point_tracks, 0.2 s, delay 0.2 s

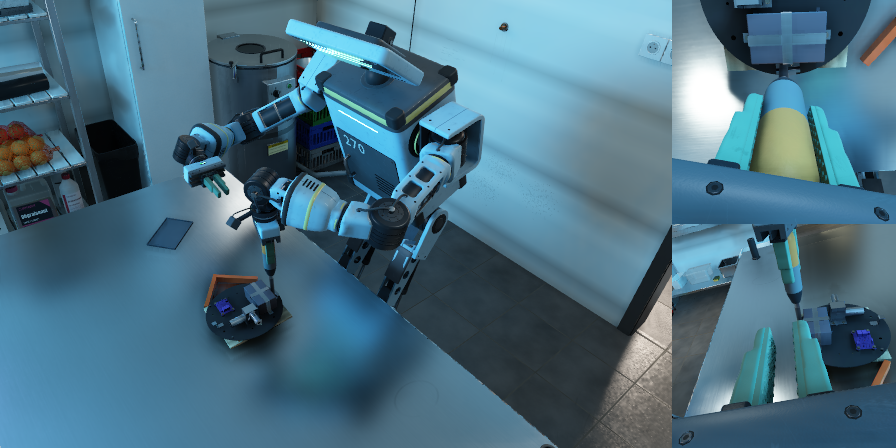R -324 -92 1530, 61 63 -47, -77 35 -53, 15. L -176 79 1404, 0 81 58, -33 -55 77, 34. Base. Camera 1113, 5 -80 -60
0: (200.0, 165.9, 1.587)
1: (226.3, 188.5, 1.539)
2: (215.3, 192.5, 1.521)
10: (264.1, 215.4, 1.334)
11: (265.1, 247.3, 1.424)
12: (270.0, 259.5, 1.383)
base: (0.000, 0.000, 0.000)

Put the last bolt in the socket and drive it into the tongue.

0: (200.4, 165.5, 1.587)
1: (226.7, 188.2, 1.540)
2: (215.7, 192.1, 1.521)
10: (265.1, 212.6, 1.333)
11: (266.4, 249.1, 1.408)
12: (268.3, 253.6, 1.392)
